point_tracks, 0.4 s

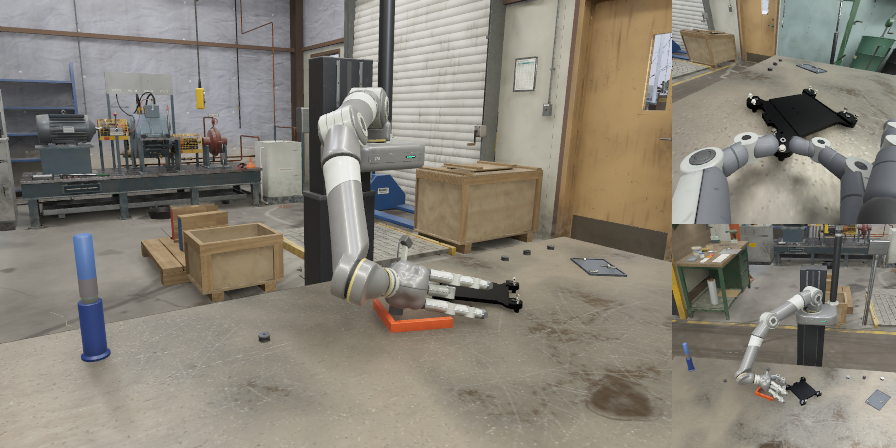R 232 146 1118, 71 15 68, 68 10 -73, 12, tips 0 -19 158, 30 124 157, 0 17 160, -30 125 157. Base. Camera 426, 0 -98 -22
0: (404.3, 283.7, 1.036)
1: (430.9, 285.7, 1.130)
2: (442.6, 288.5, 1.106)
3: (0.000, -0.019, 0.158)
4: (0.030, 0.124, 0.157)
5: (0.000, 0.017, 0.160)
6: (-0.030, 0.125, 0.157)
base: (0.000, 0.000, 0.000)

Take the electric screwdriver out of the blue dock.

0: (404.4, 279.9, 1.034)
1: (431.1, 282.3, 1.128)
2: (442.9, 285.0, 1.104)
4: (0.030, 0.125, 0.157)
6: (-0.030, 0.124, 0.157)
